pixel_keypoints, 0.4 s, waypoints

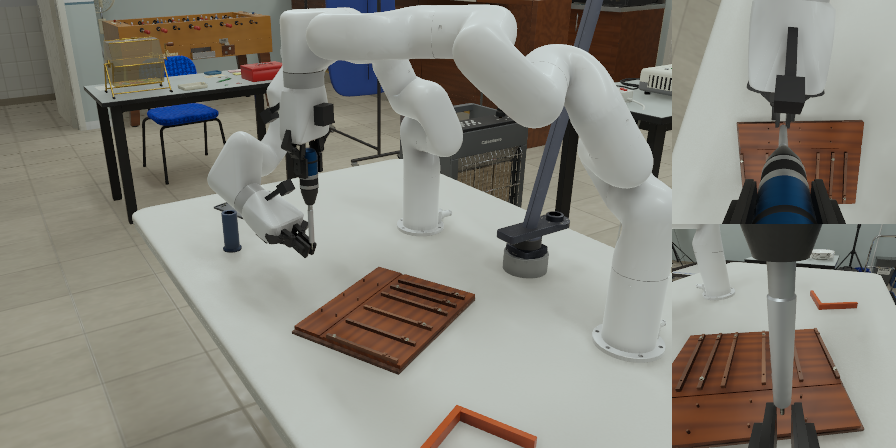R -68 42 1341, 71 56 -43, -66 31 -69, 10. L -54 -120 1256, 3 92 40, 60 -34 73, 37. Camera 688, -3 -92 -39

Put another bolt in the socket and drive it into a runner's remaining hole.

R413439532453485534443495540 L471315501480402499468413502
